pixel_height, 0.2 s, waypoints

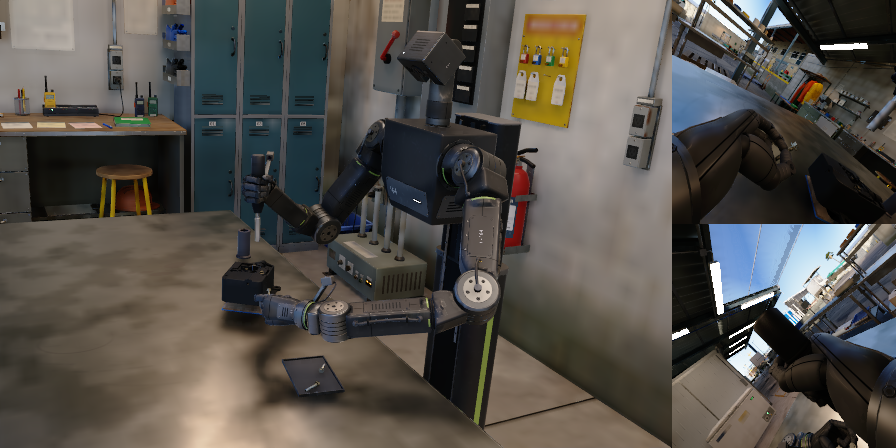R -125 346 1458, 68 -9 -72, -73 -15 -67, 0, tips 30 52 88, 16 28 62, 5 29 63, -7 23 59, -17 23 58. L -115 583 1371, -35 19 92, 94 11 33, 0, tips 16 -35 90, 16 -46 91, 5 -38 53, -9 -36 47, -18 -35 43. Base. Camera 699, 2 28 96, 100 -6 0

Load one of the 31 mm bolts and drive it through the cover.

R279184372501490500500t498511493i501510481m500506478r499511481l497511478 L265292122524495503500t502487492i503514489m500500500r500500500l501501501 B500500500
